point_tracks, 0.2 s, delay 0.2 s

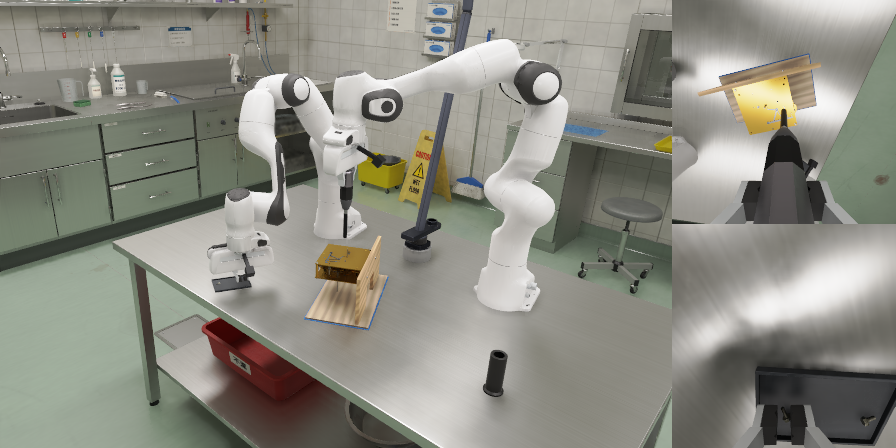R -297 169 1733, -3 92 39, -91 14 -39, 10. L 28 -123 1496, -4 92 38, -47 32 -82, 33. Camera 858, 3 -92 -39
0: (239.8, 241.9, 1.686)
1: (245.9, 275.4, 1.738)
2: (236.8, 277.1, 1.727)
10: (347.3, 134.8, 1.450)
11: (340.9, 180.5, 1.474)
12: (349.7, 175.6, 1.517)

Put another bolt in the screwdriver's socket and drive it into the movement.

0: (240.4, 242.5, 1.694)
1: (245.9, 276.7, 1.742)
2: (236.8, 278.1, 1.730)
10: (347.3, 134.5, 1.449)
11: (343.7, 178.6, 1.487)
12: (347.0, 176.8, 1.503)
